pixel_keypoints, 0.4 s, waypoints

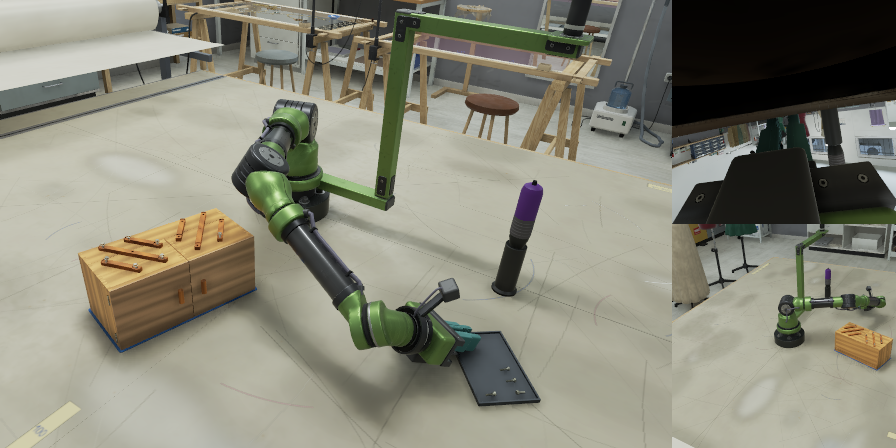R 214 187 831, 76 22 61, -46 -47 75, 11. Camera 1348, 6 -86 -51

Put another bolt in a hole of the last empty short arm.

R580655499633672504624661494
